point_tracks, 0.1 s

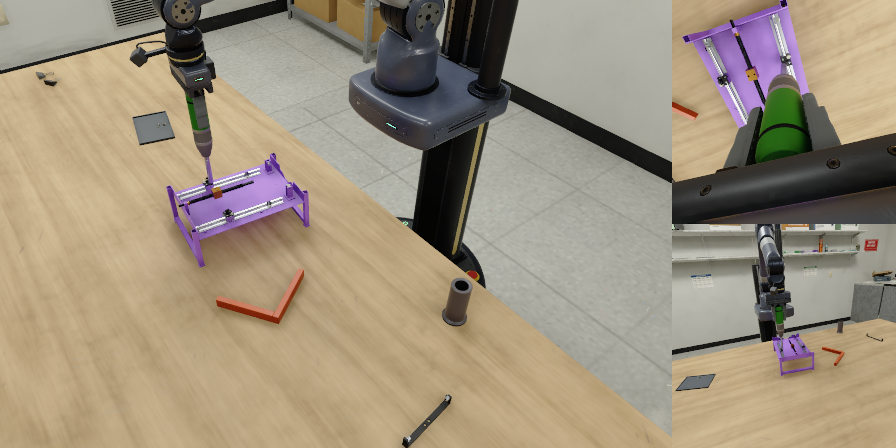R -275 -216 1096, 0 74 68, -50 -58 64, 37. Base. Camera 842, 1 -74 -67
0: (186.5, 59.2, 1.014)
1: (202.6, 122.0, 1.077)
2: (192.9, 109.1, 1.114)
base: (0.000, 0.000, 0.000)

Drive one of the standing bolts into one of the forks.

0: (187.0, 60.5, 1.016)
1: (199.9, 118.8, 1.091)
2: (196.4, 114.2, 1.104)
